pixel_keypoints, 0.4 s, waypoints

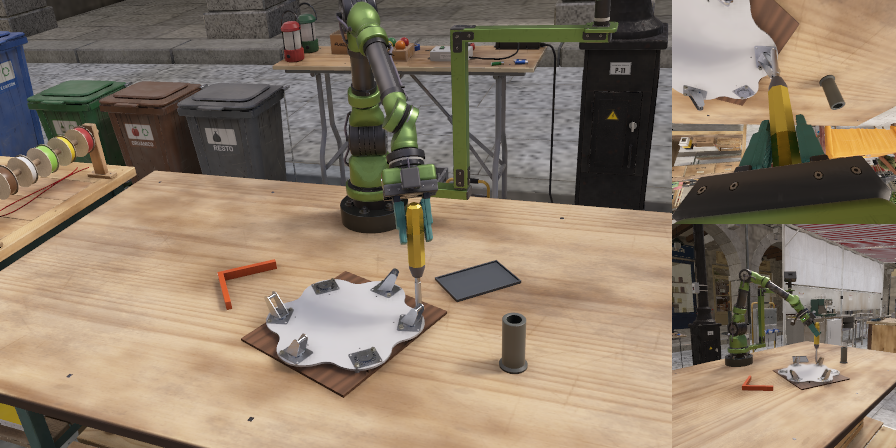R 142 21 1225, 11 98 -17, 99 -11 -2, 34. Camera 783, -10 -89 -45

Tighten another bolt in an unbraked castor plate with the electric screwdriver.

R570420501572518501584516502
